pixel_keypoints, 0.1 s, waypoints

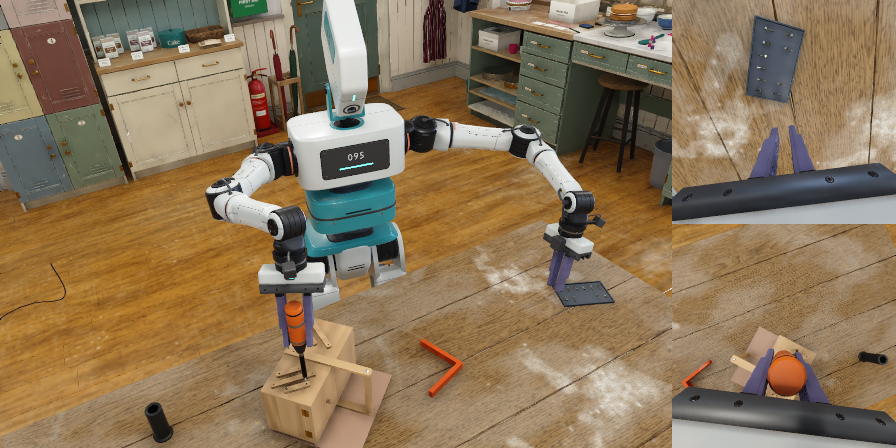R -79 243 1097, 6 95 31, -99 3 10, 37. L 629 172 1492, -4 89 46, 39 44 -81, 19. Base. Camera 1854, -8 -83 -55

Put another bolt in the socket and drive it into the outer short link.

R456592498466669501457669497 L737532507734588511721580507 B500500500
